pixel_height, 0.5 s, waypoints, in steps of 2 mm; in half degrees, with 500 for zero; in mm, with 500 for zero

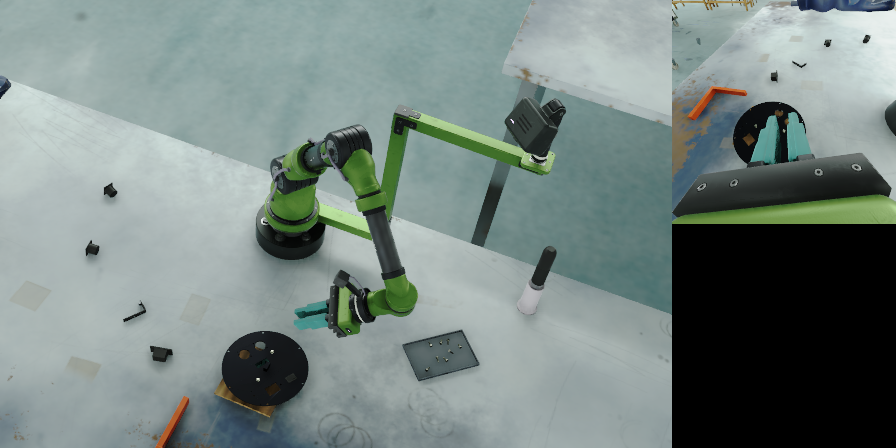R 57 1459 1021, -85 52 9, 4 -11 99, 15. Camera 2383, 6 75 66, 100 -9 0

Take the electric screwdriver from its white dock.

R349297497517500470512
